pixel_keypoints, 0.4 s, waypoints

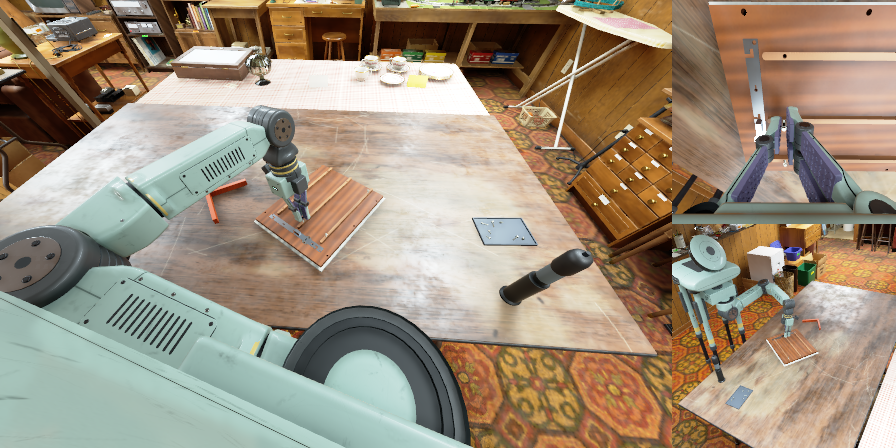R -99 -28 619, 11 66 74, 61 -63 48, 6. Base. Head 19 53. Camera 1299, 0 -60 -80

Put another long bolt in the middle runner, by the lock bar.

R453435511461489513466483506 B500500500
